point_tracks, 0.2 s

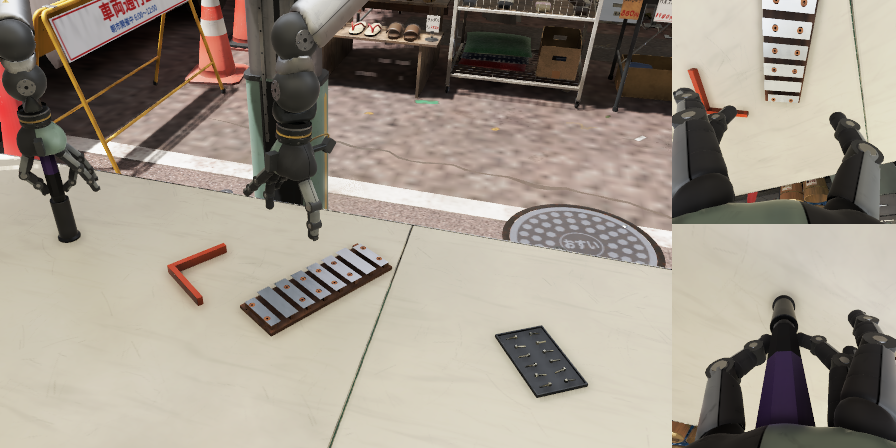R -595 -79 1330, 0 83 56, 95 -18 27, 22, tips 0 -20 143, 23 77 145, 0 19 145, -23 80 144. L -81 -15 1121, -7 87 50, 65 42 -63, 110, tips 0 65 145, 23 -96 135, 0 -63 147, -23 -103 129. Base. Camera 808, 1 -83 -56
0: (39.3, 134.1, 1.262)
1: (43.5, 187.1, 1.324)
2: (64.6, 183.9, 1.335)
3: (0.000, -0.020, 0.143)
4: (0.023, 0.077, 0.145)
5: (0.000, 0.019, 0.145)
6: (-0.023, 0.080, 0.144)
10: (292.1, 152.5, 1.061)
11: (312.5, 229.9, 1.079)
12: (268.4, 200.0, 1.162)
13: (0.000, 0.065, 0.145)
14: (0.023, -0.096, 0.135)
15: (0.000, -0.063, 0.147)
16: (-0.023, -0.103, 0.129)
base: (0.000, 0.000, 0.000)

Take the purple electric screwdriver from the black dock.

0: (38.5, 132.5, 1.261)
1: (46.5, 185.1, 1.325)
2: (60.1, 183.1, 1.332)
3: (0.000, 0.002, 0.134)
5: (0.000, -0.017, 0.126)
10: (291.9, 152.5, 1.061)
11: (312.4, 230.0, 1.079)
12: (268.2, 200.0, 1.162)
14: (0.023, -0.100, 0.131)
15: (0.000, -0.064, 0.147)
